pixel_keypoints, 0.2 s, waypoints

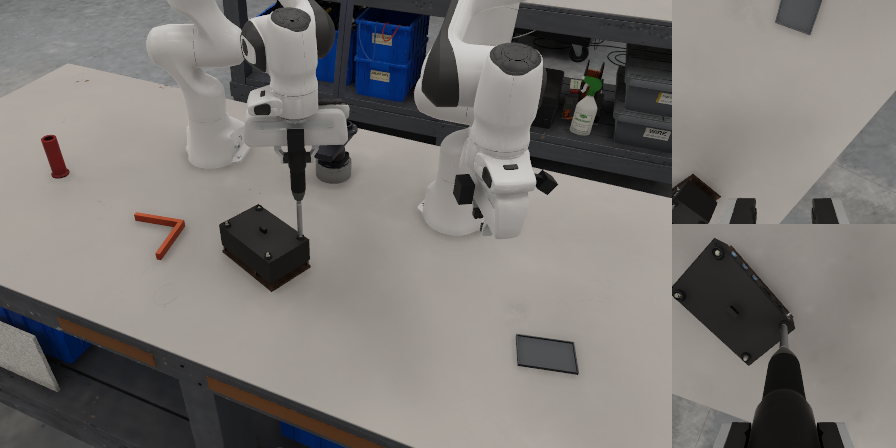R -78 -135 1191, -1 77 64, 100 -3 5, 37. L 243 -8 983, -1 78 62, 12 62 -78, 32. Camera 1697, 1 -78 -63

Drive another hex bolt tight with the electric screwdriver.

R458312496455394496465393495 L657399500
